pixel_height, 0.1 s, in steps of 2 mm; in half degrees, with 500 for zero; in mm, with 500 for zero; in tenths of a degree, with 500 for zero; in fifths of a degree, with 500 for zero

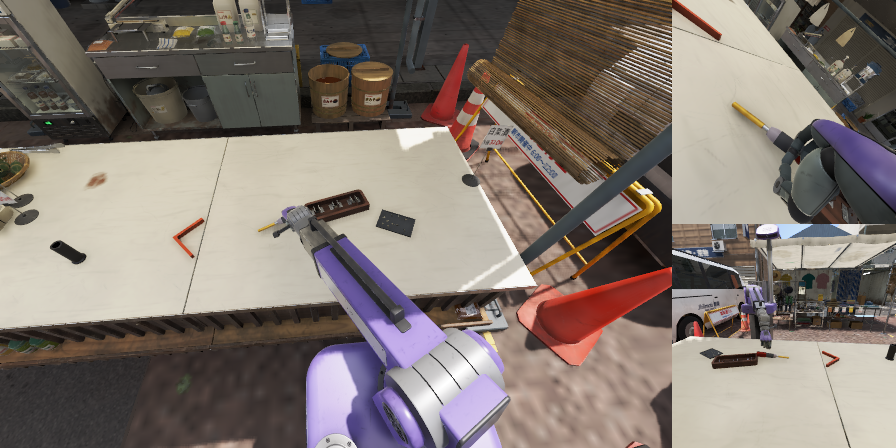R -172 846 600, 2 100 7, -47 -5 88, 0, tips 18 43 103, 20 54 102, 7 32 74, -8 30 68, -17 31 60. Base. Head -5 54. Camera 1653, 0 81 59, 100 0 0

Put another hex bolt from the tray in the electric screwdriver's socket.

R278227401501509500501t500502499i500498499m500500500r500500499l501499500 B500500500
